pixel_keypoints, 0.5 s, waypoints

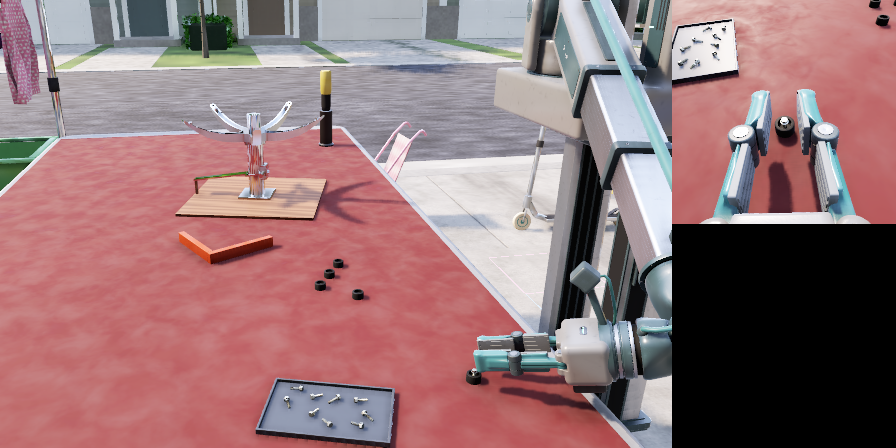R 187 158 734, -91 11 39, 34 -34 88, 20. Base. Camera 456, 0 -93 -36

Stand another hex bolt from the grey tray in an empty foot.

R734669468627698485633676480
